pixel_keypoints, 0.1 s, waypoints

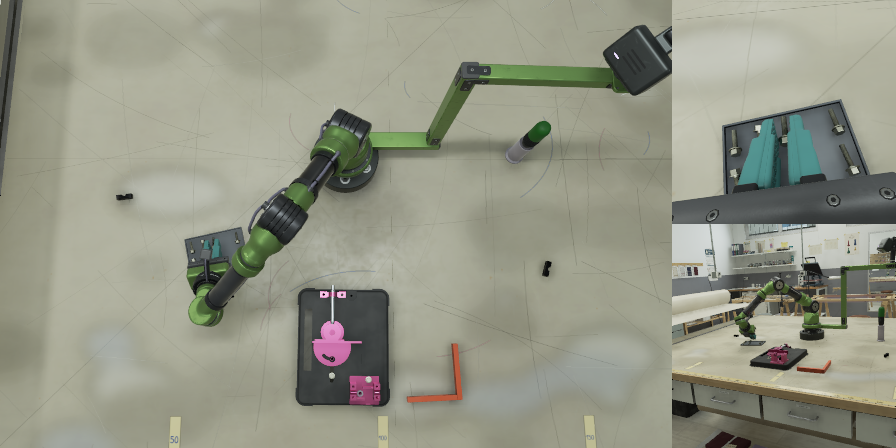R -304 56 1327, -11 -61 79, 99 -16 2, 14. Camera 1364, 1 -18 -98

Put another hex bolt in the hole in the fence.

R377586474378542482385540481
